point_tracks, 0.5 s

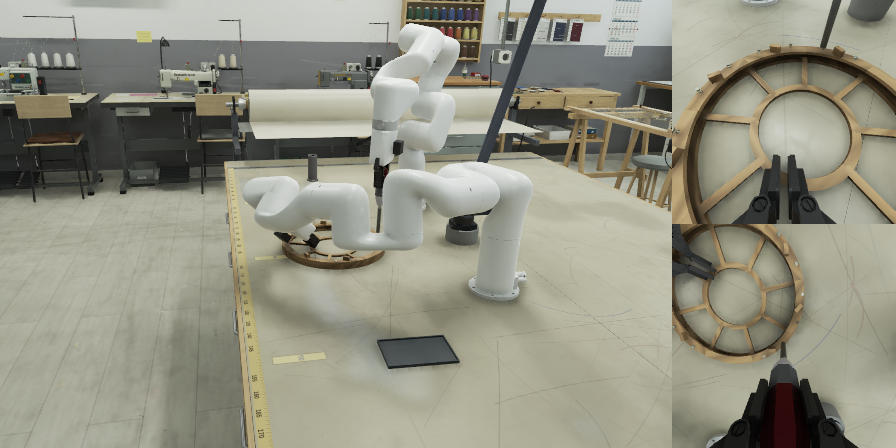R 135 -137 1624, -4 93 36, 38 -32 87, 32. L -74 46 1597, 51 50 70, 67 28 -69, 7. Camera 645, 2 -93 -35
0: (383.3, 137.6, 1.581)
1: (377.6, 179.4, 1.602)
2: (382.9, 175.2, 1.646)
10: (286.3, 218.0, 1.513)
11: (312.7, 240.0, 1.588)
12: (306.9, 237.2, 1.606)

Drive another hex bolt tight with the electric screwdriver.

0: (383.0, 139.6, 1.585)
1: (379.2, 180.0, 1.620)
2: (381.3, 178.3, 1.637)
10: (286.8, 220.5, 1.515)
11: (313.2, 242.7, 1.589)
12: (307.1, 239.8, 1.609)
